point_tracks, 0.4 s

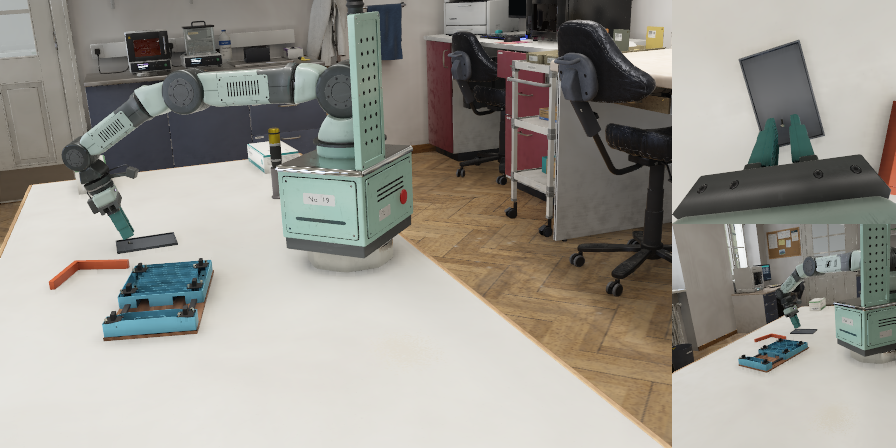R -526 19 1883, 40 85 34, 21 27 -94, 20. Camera 1347, -6 -95 -30
0: (101.9, 189.4, 1.842)
1: (126.4, 228.5, 1.901)
2: (125.5, 233.0, 1.864)

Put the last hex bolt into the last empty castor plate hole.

0: (102.1, 191.4, 1.844)
1: (126.4, 230.4, 1.904)
2: (125.6, 235.0, 1.866)
